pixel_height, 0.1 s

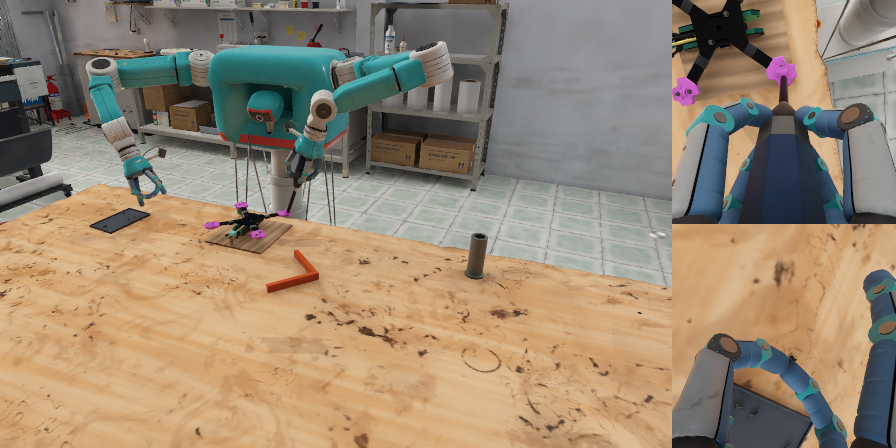R -550 553 1311, 41 87 -26, -59 3 -81, 0, tips 0 -5 111, 76 0 122, 0 6 111, -75 0 122. L -100 464 1256, -32 94 13, -15 -18 97, 27, tips 0 20 122, 21 0 122, 0 -20 122, -20 0 122. Base. Camera 635, 0 44 90, 100 0 0

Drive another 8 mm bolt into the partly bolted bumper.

R168196081488495486500t500509493i500500500m500486487r499500500 L300173176500500500485t500475484i464502473m499536473r535502474 B500500500
